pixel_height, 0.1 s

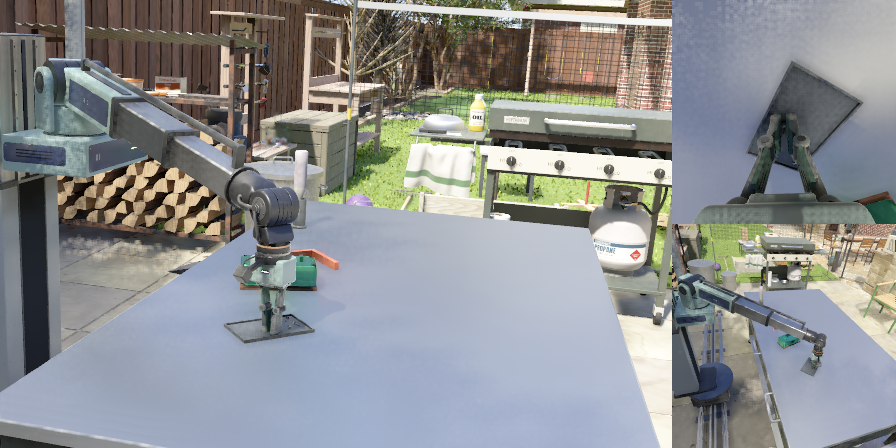R -93 537 1442, 2 100 -1, -87 2 49, 6. Base. Camera 555, 1 23 97, 100 -5 0

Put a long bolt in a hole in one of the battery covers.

R270322020500500500494
